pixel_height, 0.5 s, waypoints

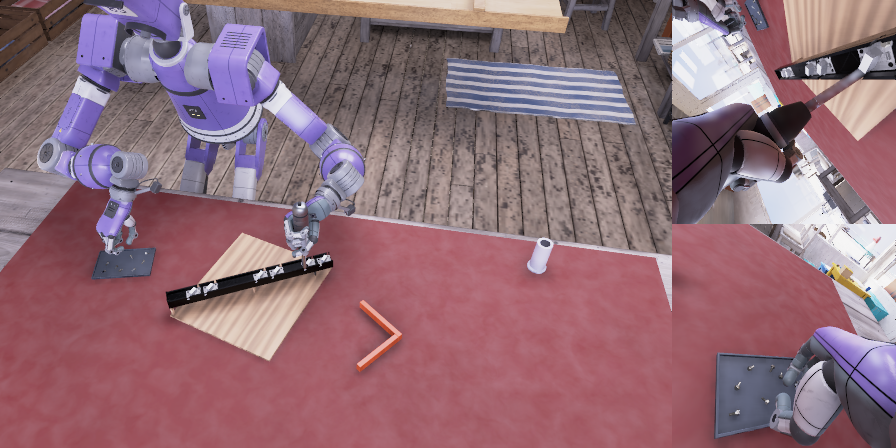R -555 1043 981, 2 100 1, -50 2 -86, 3, tips 18 34 107, 18 61 108, 7 43 74, -10 40 66. L -85 910 833, -2 20 -98, 98 -17 -5, 0, tips 37 -65 102, 20 -35 71, 5 -35 70, -9 -31 66. Base. Camera 1082, 0 70 72, 100 1 0

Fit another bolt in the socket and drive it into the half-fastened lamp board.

R127251025501505500500t500500500i500500500m500500500r500500500 L299255169499500500500t497493497i502492483m501492486r500488484
